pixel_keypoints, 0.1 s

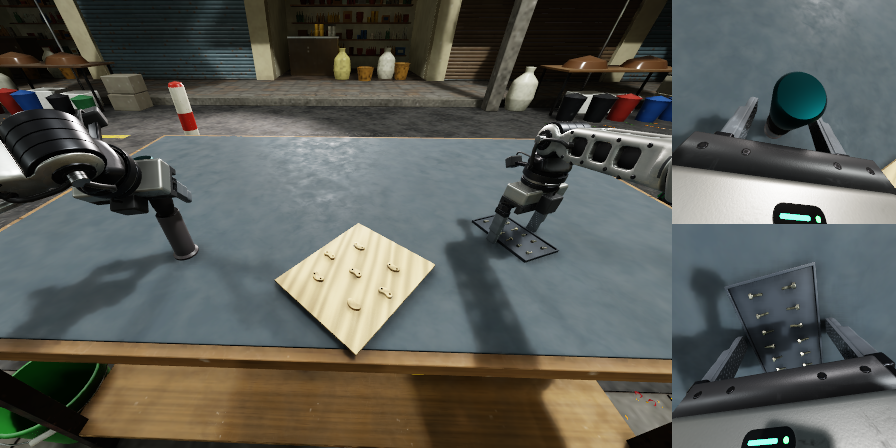R 404 17 579, 0 80 60, 94 -20 26, 110. L -319 -47 468, -15 15 98, 98 -13 16, 70. Base. Camera 377, 0 -80 -61

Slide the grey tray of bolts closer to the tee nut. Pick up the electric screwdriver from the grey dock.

R700439500660515509690503492 L282429500342459493312462507 B500500500
